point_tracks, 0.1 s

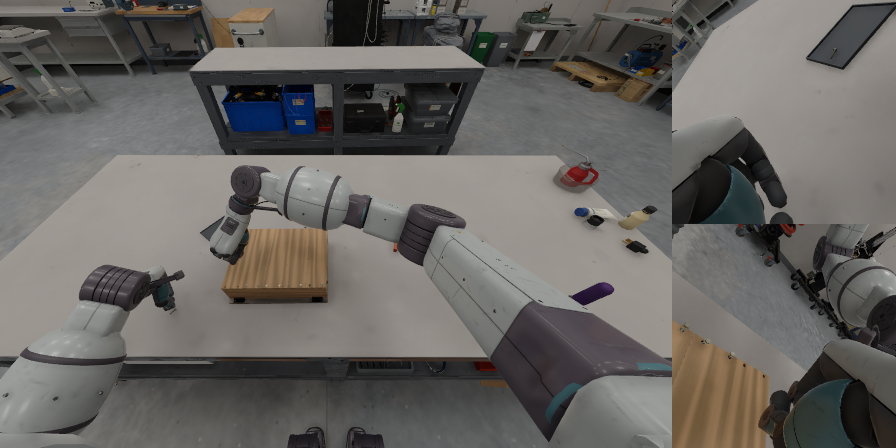R -322 89 682, -37 48 80, -39 70 -60, 0, tips 47 80 126, 30 52 79, 8 50 81. L -507 231 686, -2 76 65, 60 53 -60, 0, tips 24 -44 133, 27 -72 136, 8 -54 93. Base. Head 0 50. Camera 712, 0 -64 -77
0: (229.3, 235.3, 0.587)
1: (231.6, 249.9, 0.688)
2: (227.2, 255.0, 0.676)
3: (0.047, 0.080, 0.126)
4: (0.030, 0.052, 0.079)
5: (0.008, 0.050, 0.081)
10: (149.1, 274.4, 0.608)
11: (170.1, 300.7, 0.680)
12: (169.0, 295.9, 0.692)
13: (0.024, -0.044, 0.133)
14: (0.027, -0.072, 0.136)
15: (0.008, -0.054, 0.093)
base: (0.000, 0.000, 0.000)
head: (-0.001, 0.874)

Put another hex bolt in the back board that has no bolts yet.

0: (229.4, 235.3, 0.587)
1: (231.7, 249.9, 0.688)
2: (227.2, 255.0, 0.676)
3: (0.047, 0.080, 0.127)
4: (0.030, 0.052, 0.080)
10: (153.8, 264.2, 0.622)
11: (170.9, 294.5, 0.683)
12: (171.2, 289.7, 0.697)
13: (0.024, -0.044, 0.134)
14: (0.027, -0.072, 0.135)
15: (0.008, -0.054, 0.094)
